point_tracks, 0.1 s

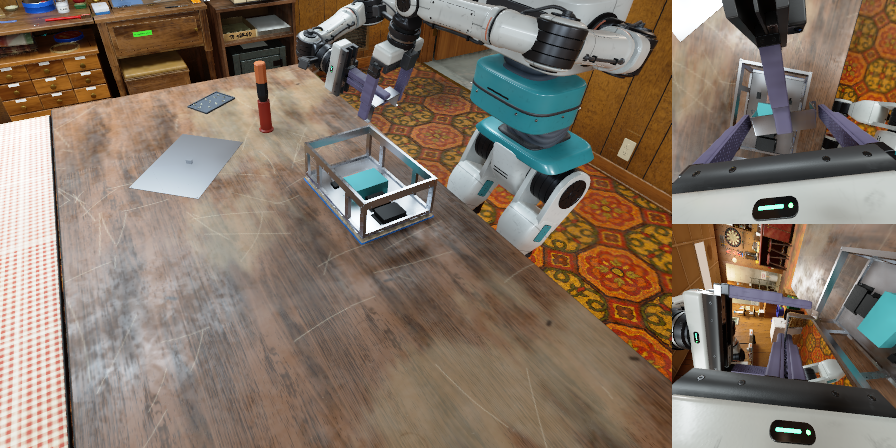R 115 -309 1125, 72 61 -32, -18 62 76, 2. L 111 -297 1141, -19 62 76, 67 -49 56, 126. Base. Camera 1522, 0 -76 -65
0: (346.1, 71.4, 1.164)
1: (383.4, 92.5, 1.117)
2: (381.0, 100.0, 1.134)
10: (393.8, 59.3, 1.050)
11: (397.3, 92.9, 1.182)
12: (361.1, 112.9, 1.100)
base: (0.000, 0.000, 0.000)

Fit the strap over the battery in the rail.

0: (346.1, 71.4, 1.164)
1: (383.3, 92.8, 1.118)
2: (381.2, 99.6, 1.133)
10: (393.9, 59.3, 1.050)
11: (392.6, 95.5, 1.171)
12: (366.4, 110.0, 1.111)
